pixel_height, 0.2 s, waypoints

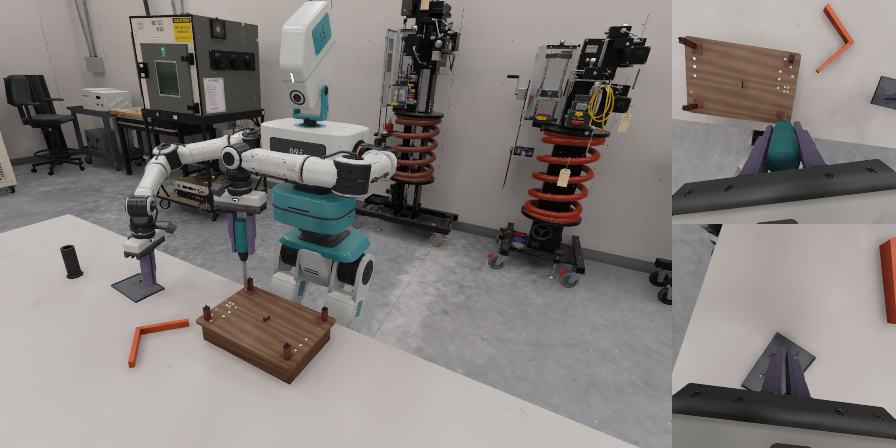R -564 651 983, -5 100 1, -16 0 -99, 7. L -240 477 899, -1 100 -1, -97 0 24, 37. Base. Camera 687, 1 40 92, 100 -4 0

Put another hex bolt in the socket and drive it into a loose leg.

R149281035500500500502 L242250203500500500463 B500500500
